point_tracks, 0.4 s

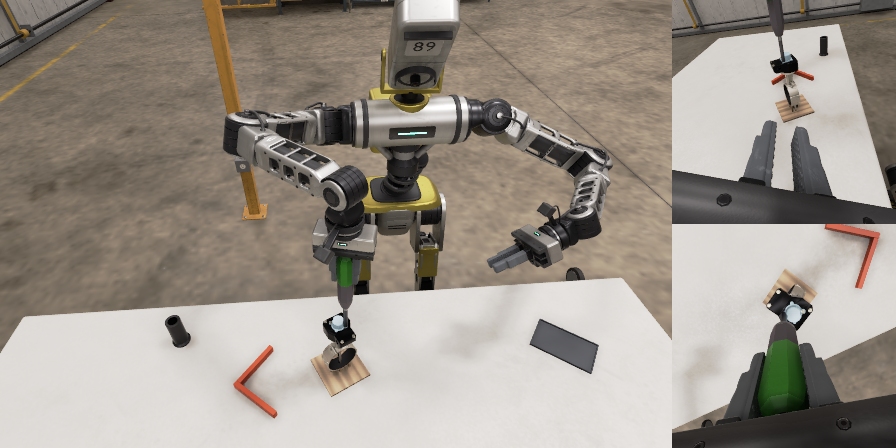R 18 101 782, 2 76 65, -98 -12 17, 30. L 358 90 889, -89 44 5, -11 -33 94, 16. Base. Camera 944, -3 -76 -65
0: (343.9, 228.4, 0.704)
1: (356.9, 276.2, 0.778)
2: (331.7, 272.6, 0.786)
10: (544.8, 239.5, 0.882)
11: (491.4, 259.9, 0.906)
12: (499.2, 266.8, 0.872)
base: (0.000, 0.000, 0.000)

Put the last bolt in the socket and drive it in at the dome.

0: (344.2, 230.4, 0.706)
1: (349.9, 276.8, 0.782)
2: (339.5, 275.2, 0.786)
10: (544.8, 239.8, 0.882)
11: (491.4, 260.1, 0.905)
12: (499.2, 267.0, 0.871)
